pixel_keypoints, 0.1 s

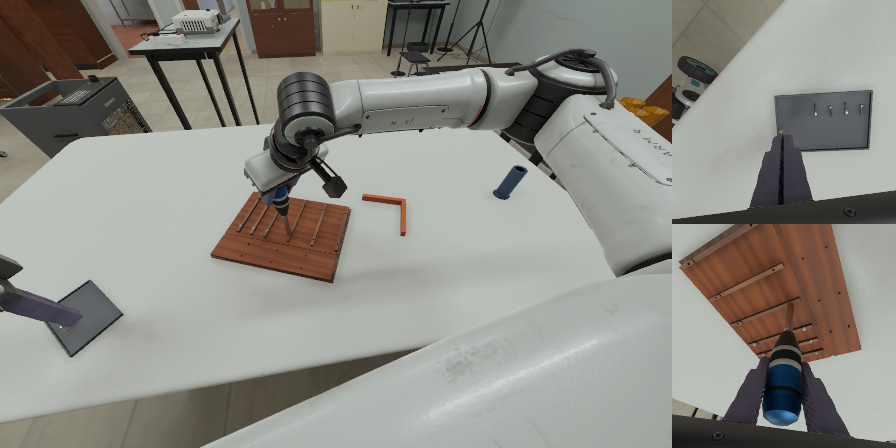R -130 -65 489, -37 24 90, -72 53 -44, 37. L -489 170 409, 6 63 78, -89 -32 33, 2. Base. Head -20 50. Camera 495, 0 -64 -77

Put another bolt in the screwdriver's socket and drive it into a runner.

R449419511450449504432464513 L163592516245627511249632516 B500500500
